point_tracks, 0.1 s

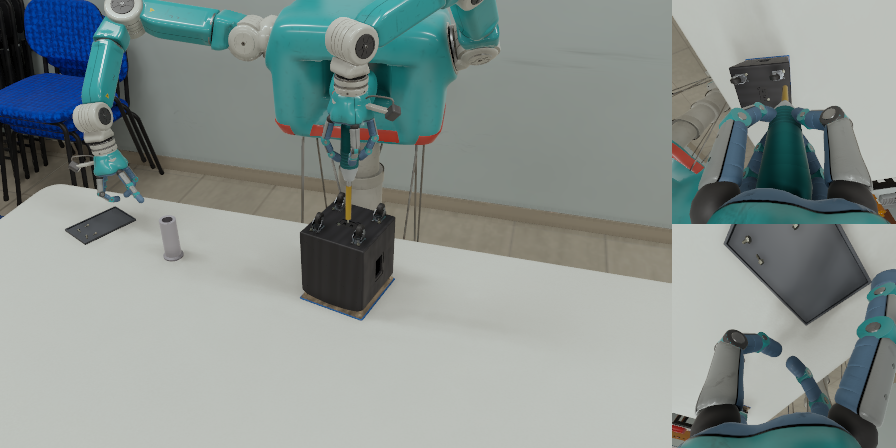R -535 -62 1662, 20 89 40, 67 -43 61, 11, tips 0 -12 111, 96 0 108, 0 13 111, -95 0 110. L 26 -127 1227, 0 84 55, 18 54 -82, 26, tips 0 20 122, 20 0 122, 0 -20 122, -21 0 122. Base. Camera 1693, -1 -84 -55
0: (105.5, 153.3, 1.614)
1: (116.2, 200.6, 1.653)
2: (127.0, 195.6, 1.672)
3: (0.000, -0.012, 0.111)
4: (0.096, 0.000, 0.108)
5: (0.000, 0.013, 0.111)
6: (-0.095, 0.000, 0.110)
10: (349.8, 92.9, 1.161)
11: (351.4, 159.9, 1.208)
12: (346.4, 148.6, 1.246)
13: (0.000, 0.020, 0.122)
14: (0.020, 0.000, 0.122)
15: (0.000, -0.020, 0.122)
16: (-0.021, 0.000, 0.122)
base: (0.000, 0.000, 0.000)

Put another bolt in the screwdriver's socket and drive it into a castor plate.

0: (97.7, 157.0, 1.613)
1: (106.5, 203.4, 1.660)
2: (118.9, 199.3, 1.672)
4: (0.096, 0.000, 0.109)
5: (0.000, 0.012, 0.111)
6: (-0.096, 0.000, 0.109)
10: (351.5, 92.8, 1.158)
11: (353.0, 158.1, 1.211)
12: (349.5, 150.5, 1.236)
13: (0.001, -0.010, 0.101)
14: (-0.022, 0.003, 0.085)
15: (0.003, 0.019, 0.091)
16: (0.019, 0.004, 0.089)
